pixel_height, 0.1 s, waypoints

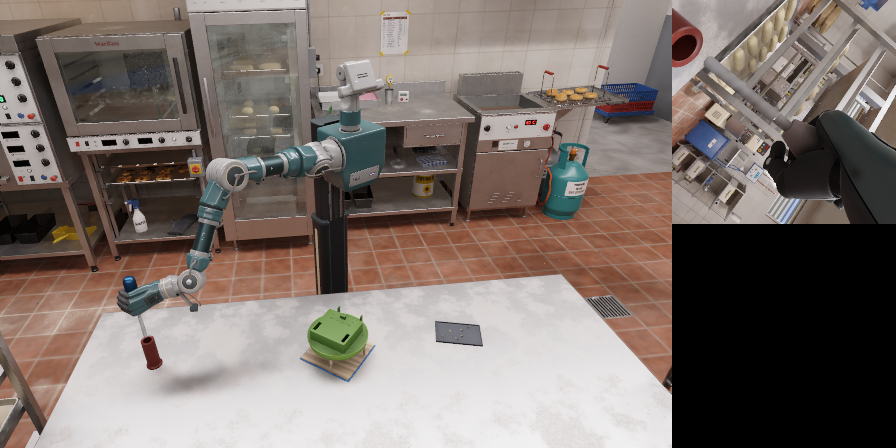R -643 829 1026, -91 11 40, -38 16 -91, 0, tips 35 61 104, 19 35 70, 5 35 71, -9 30 67, -21 29 66. Base. Camera 1069, -1 50 87, 100 2 0

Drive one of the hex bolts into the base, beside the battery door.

R120298241500500499500t500503499i500512489m500509483r499512485l499510480 B500500501
